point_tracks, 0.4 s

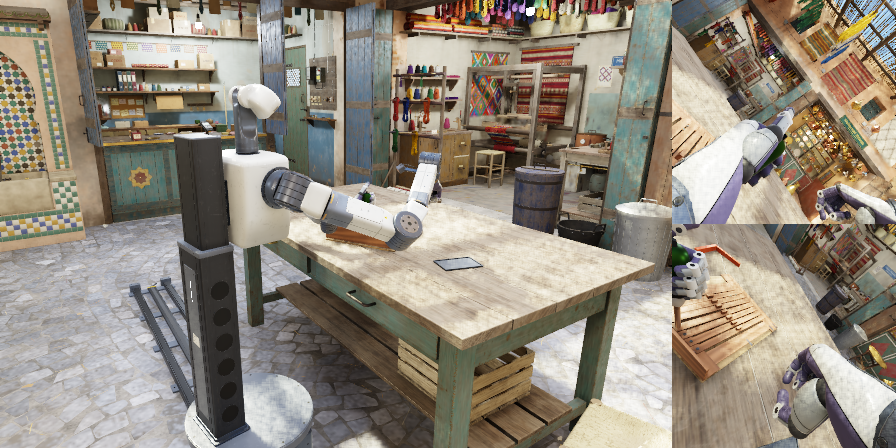R 334 -51 1719, 1 96 28, 26 -27 93, 1, tips 17 35 106, 18 59 108, 6 43 74, -10 40 66, -21 39 60. L 171 -99 1812, 95 -16 -28, -19 45 -87, 0, tips 67 -94 79, 21 -45 87, 5 -37 79, -11 -34 75, -28 -43 77. Base. Camera 609, -1 -96 -28
0: (425.8, 177.7, 1.685)
1: (424.0, 210.1, 1.709)
2: (424.5, 208.6, 1.729)
3: (0.017, 0.035, 0.106)
4: (0.018, 0.059, 0.108)
5: (0.006, 0.043, 0.074)
6: (-0.010, 0.040, 0.066)
7: (-0.021, 0.039, 0.060)
10: (349.2, 203.2, 1.846)
11: (378.0, 199.0, 1.804)
12: (378.5, 197.0, 1.821)
13: (0.067, -0.094, 0.079)
14: (0.021, -0.045, 0.087)
15: (0.005, -0.037, 0.079)
16: (-0.011, -0.034, 0.075)
17: (-0.028, -0.043, 0.077)
base: (0.000, 0.000, 0.000)

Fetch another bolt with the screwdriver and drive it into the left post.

0: (425.8, 177.6, 1.685)
1: (424.0, 210.0, 1.709)
2: (424.5, 208.6, 1.729)
4: (0.018, 0.059, 0.107)
10: (348.9, 199.3, 1.842)
11: (377.8, 195.1, 1.799)
12: (378.3, 193.1, 1.817)
13: (0.064, -0.095, 0.080)
14: (0.021, -0.044, 0.083)
15: (0.005, -0.038, 0.074)
16: (-0.011, -0.035, 0.071)
17: (-0.028, -0.043, 0.075)
